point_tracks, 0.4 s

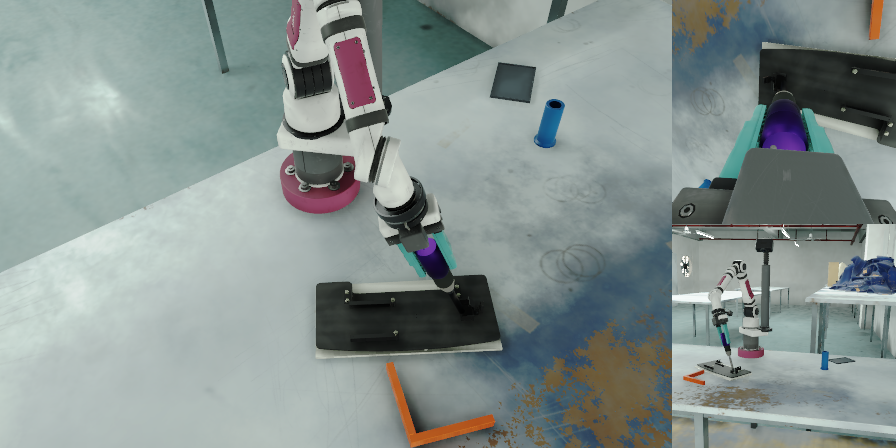R 152 62 846, 42 58 70, -91 29 30, 37. Camera 857, -6 -65 -76
0: (409.1, 217.7, 0.762)
1: (452.6, 258.8, 0.838)
2: (416.8, 268.8, 0.855)

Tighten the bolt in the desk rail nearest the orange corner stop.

0: (401.8, 219.2, 0.765)
1: (435.9, 263.1, 0.845)
2: (423.4, 266.8, 0.851)
